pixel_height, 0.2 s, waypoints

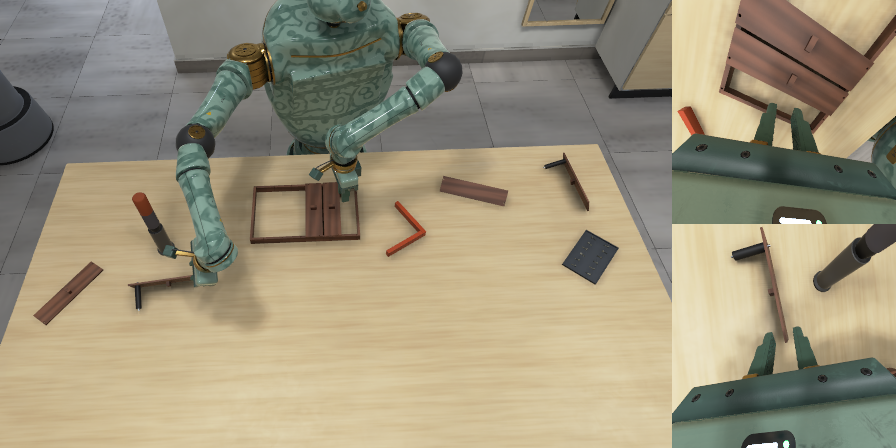R -370 1094 632, -47 84 25, -14 -36 92, 26. L 7 1107 884, -1 100 0, -29 0 96, 22. Base. Camera 1190, -1 82 58, 100 1 0

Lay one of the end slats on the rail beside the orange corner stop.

R192272076500500500500 L343193083 B500500500
